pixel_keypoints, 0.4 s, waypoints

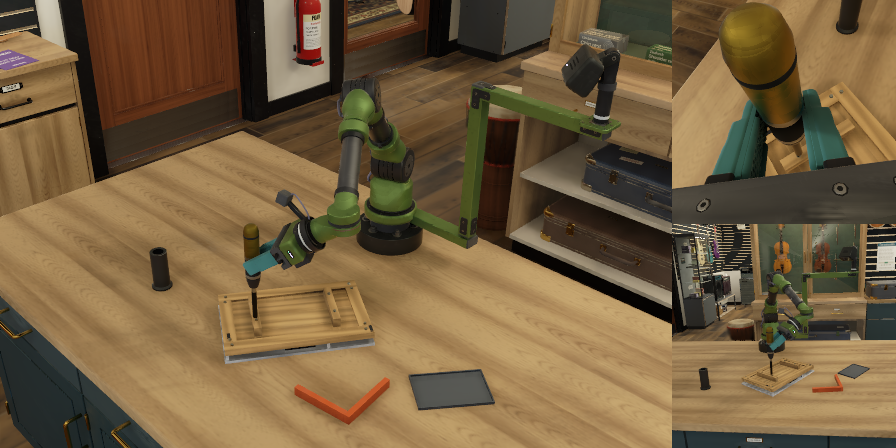R -162 75 1580, -81 38 44, 22 -50 84, 31. Camera 1051, 0 -87 -50

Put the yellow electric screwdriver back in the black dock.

R464515500413558502419541497
